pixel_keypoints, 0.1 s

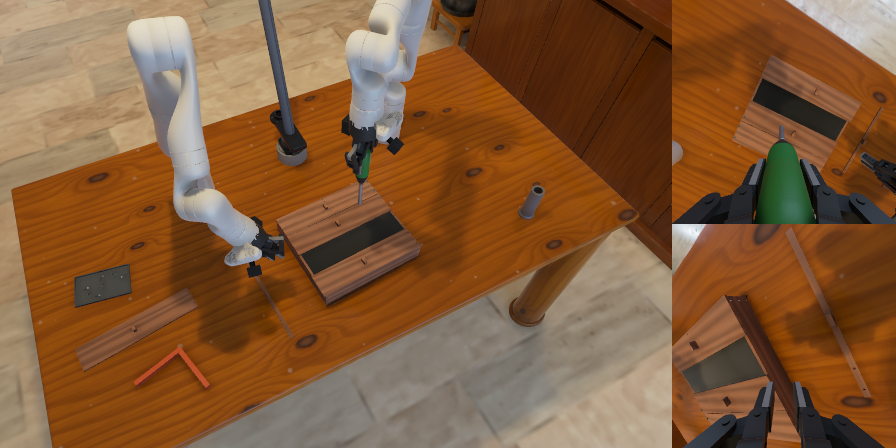R -162 76 1270, 38 37 84, -92 24 31, 20. L 64 -153 1202, -2 60 80, -54 67 -51, 38. Camera 1966, 1 -58 -82

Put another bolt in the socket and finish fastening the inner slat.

R400530489431555488418554491 L528350499523409508527402491
